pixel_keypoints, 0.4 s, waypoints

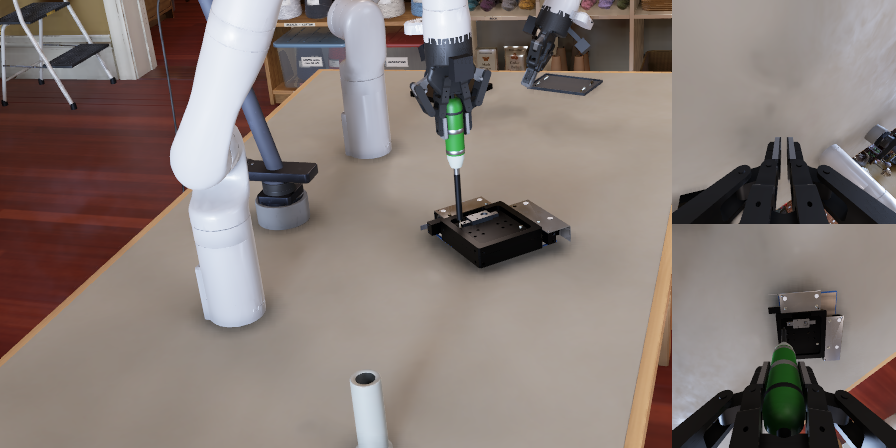R 190 -166 1674, 12 90 42, 94 -24 25, 31. L 425 -324 2263, -39 91 14, -38 -2 -93, 6. Camera 851, -12 -89 -44

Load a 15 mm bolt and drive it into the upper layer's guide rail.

R611237500610347502622343498 L715182526699259525696259528
